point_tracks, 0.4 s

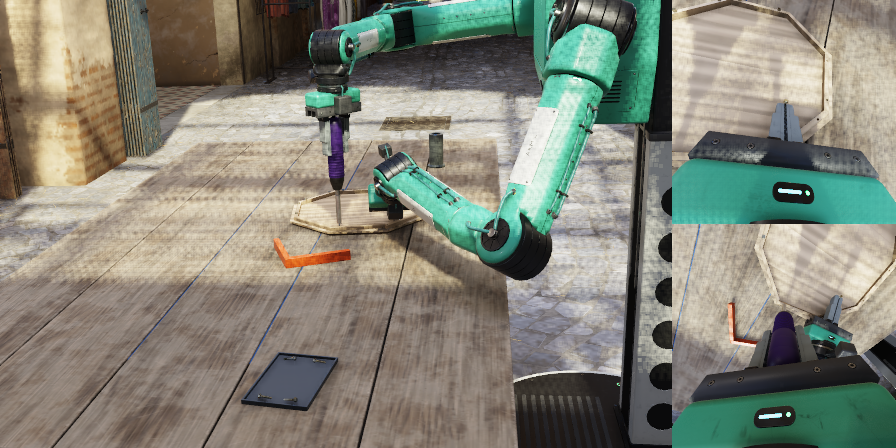R -1 -159 1779, 5 95 30, 81 -21 54, 33. L 128 -22 1892, 4 37 93, 100 -4 -2, 2. Base. Camera 589, -5 -95 -31
0: (331.7, 90.0, 1.743)
1: (324.0, 149.2, 1.764)
2: (344.7, 145.1, 1.793)
10: (393.9, 191.3, 1.780)
11: (397.3, 213.0, 1.891)
12: (387.6, 213.4, 1.892)
base: (0.000, 0.000, 0.000)

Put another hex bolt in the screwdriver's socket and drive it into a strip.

0: (331.9, 93.9, 1.745)
1: (326.6, 152.5, 1.770)
2: (343.3, 149.0, 1.794)
10: (393.8, 191.5, 1.780)
11: (396.8, 213.3, 1.891)
12: (387.9, 213.7, 1.892)
